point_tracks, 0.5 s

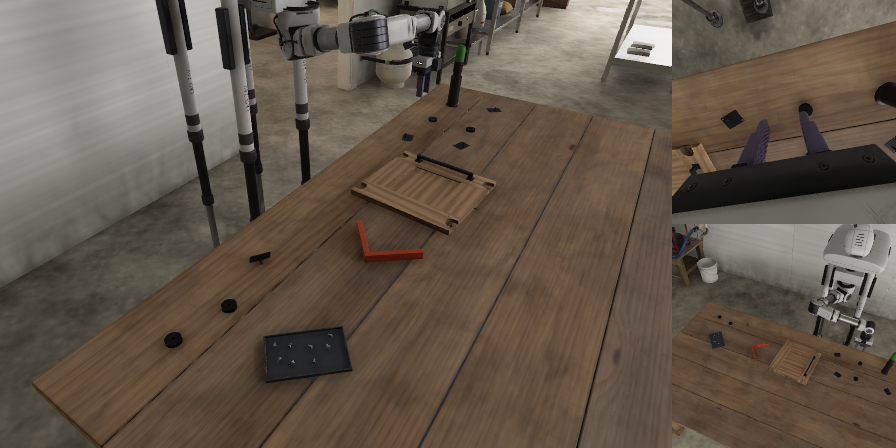R 292 -446 1526, -1 80 60, 55 -49 67, 42. Base. Camera 672, 0 -80 -60
0: (426.8, 53.3, 1.455)
1: (418.0, 92.7, 1.505)
2: (425.8, 87.4, 1.547)
base: (0.000, 0.000, 0.000)

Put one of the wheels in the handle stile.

0: (435.7, 63.7, 1.494)
1: (427.2, 101.8, 1.545)
2: (434.6, 96.2, 1.586)
